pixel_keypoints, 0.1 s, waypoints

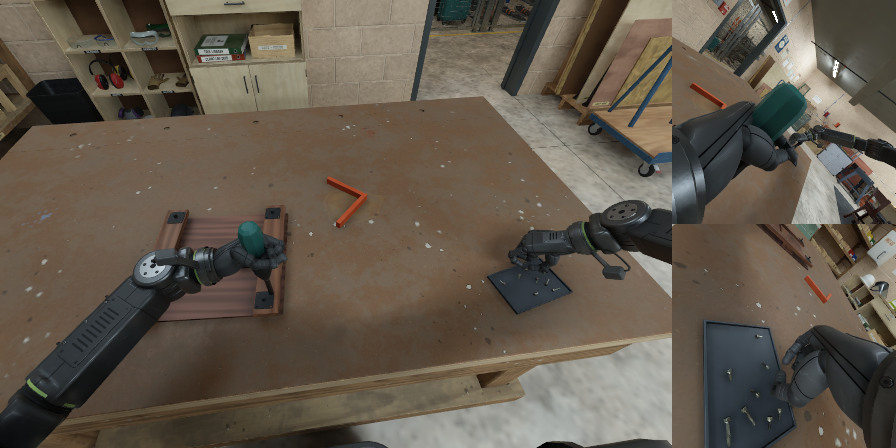R 419 96 677, 0 65 76, -91 -32 27, 3, tips 15 28 91, 15 51 91, 6 36 62, -8 34 55, -18 33 50. L -84 56 494, 92 28 -27, -39 74 -55, 0, tips 13 -40 97, 18 -20 93, 5 -34 63, -8 -32 62, -19 -31 60. Base. Camera 598, 0 -66 -76

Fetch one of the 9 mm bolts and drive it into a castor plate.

R714512500689564502682561499t500500500i501499500m500500500r500500500l500500500 L388520504445558503451543503t507486494i504516483m500499498r500498493l501498490 B500501500
